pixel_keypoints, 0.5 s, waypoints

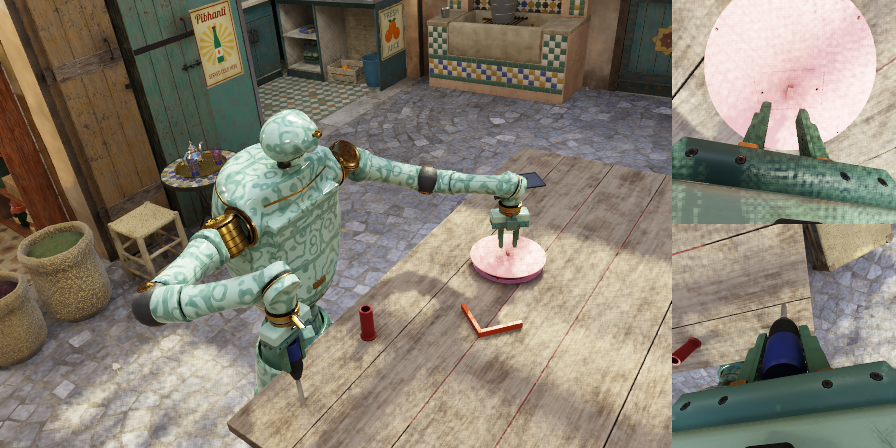R -92 292 1221, 12 84 53, -62 48 -62, 37. L 548 62 1807, 11 84 53, 99 -6 -11, 32. Base. Camera 1173, -11 -84 -54

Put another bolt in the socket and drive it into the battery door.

R476612522492659521482678533 L651467536655515533646511538 B500500500
